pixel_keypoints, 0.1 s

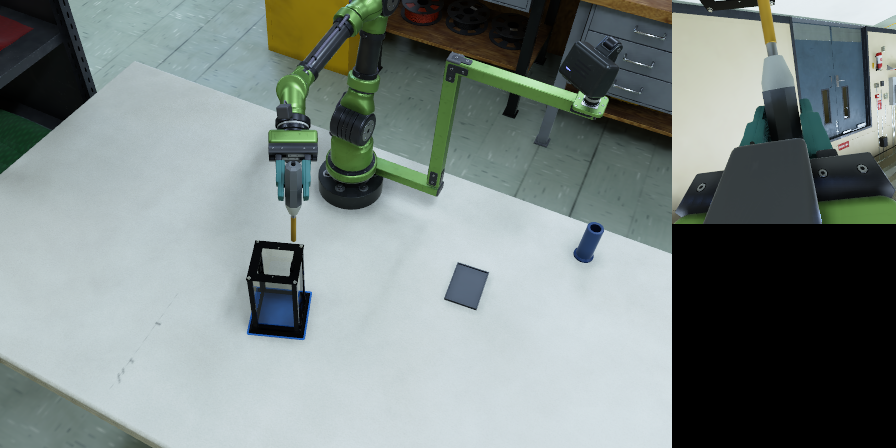R -82 -60 1324, 2 96 -27, 100 -1 7, 37. Camera 1326, 1 -65 -76

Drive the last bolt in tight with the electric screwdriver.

R444359505429442501453444503
